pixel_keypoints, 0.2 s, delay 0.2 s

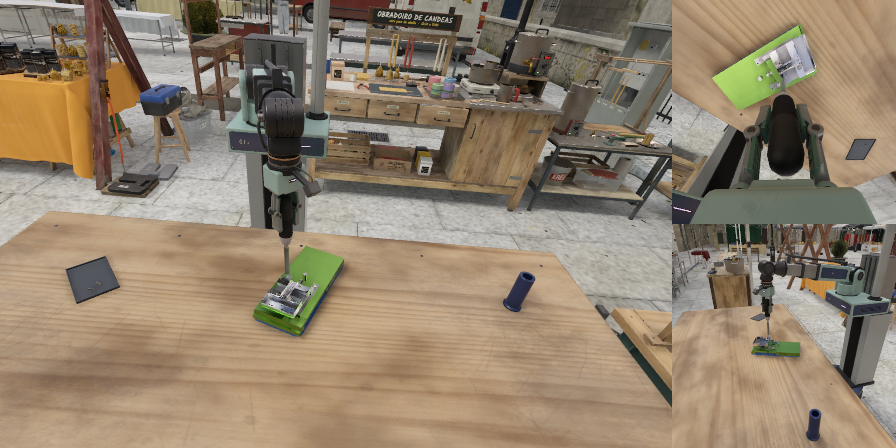R -112 -7 753, -6 83 55, -73 34 -60, 32. Base. Camera 686, 8 -82 -57

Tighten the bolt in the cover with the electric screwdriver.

R446426506450497493443501518
